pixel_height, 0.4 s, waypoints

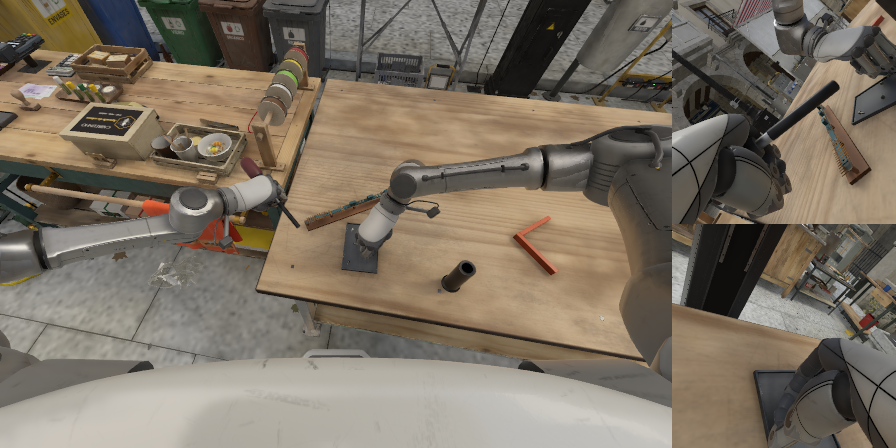R 99 668 324, 0 100 0, -73 0 -68, 0, tips 19 44 122, 20 56 123, 7 47 70, -11 45 61. L -151 590 436, 24 87 43, -81 43 -41, 0, tips 24 -69 112, 22 -45 69, 5 -43 69, -11 -41 63. Base. Head 0 58. Camera 682, 0 85 53, 100 0 0

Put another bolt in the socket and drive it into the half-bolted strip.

R371249022500500500500t501507497i501496498m500501498r500501499 L279200093500500500500t501498499i500501500m500496498r501498498 B500500500
